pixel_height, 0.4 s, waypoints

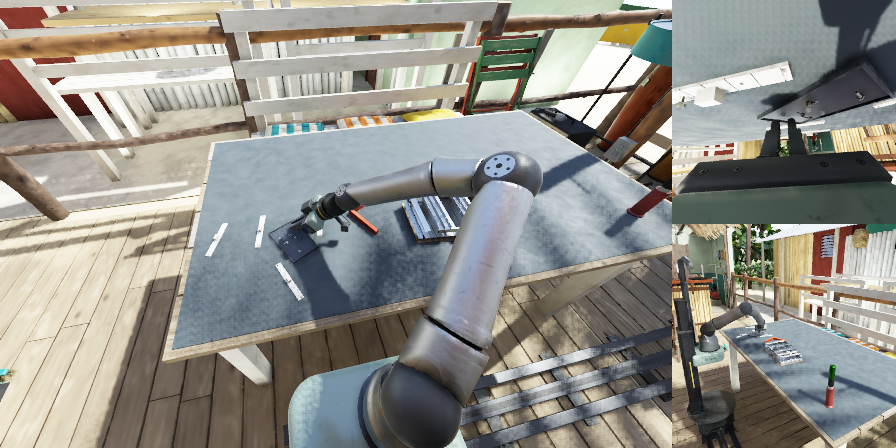R -134 602 540, -76 64 11, -15 -1 -99, 10. Base. Camera 630, 0 74 67, 100 0 0

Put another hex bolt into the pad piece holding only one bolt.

R294226016
